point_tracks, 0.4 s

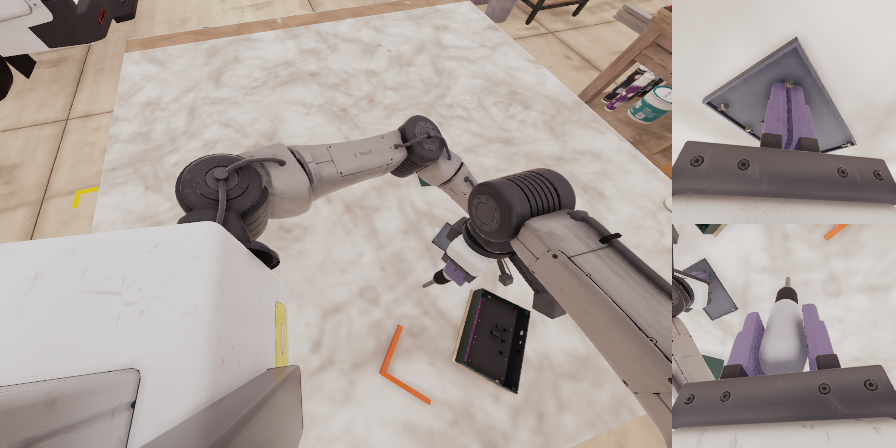R 228 78 400, 12 58 81, -82 51 -25, 34. L 419 95 709, 0 40 92, -100 6 -3, 2. Base. Camera 1457, 0 -42 -91
0: (493.4, 229.5, 0.303)
1: (473.0, 258.3, 0.407)
2: (452.3, 275.3, 0.393)
10: (491.7, 240.4, 0.599)
11: (464.0, 253.1, 0.708)
12: (470.8, 252.7, 0.709)
base: (0.000, 0.000, 0.000)

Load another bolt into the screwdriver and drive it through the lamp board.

0: (503.8, 217.9, 0.299)
1: (476.3, 252.9, 0.400)
2: (463.6, 263.3, 0.392)
10: (494.3, 233.9, 0.579)
11: (465.7, 250.3, 0.685)
12: (473.0, 249.8, 0.686)
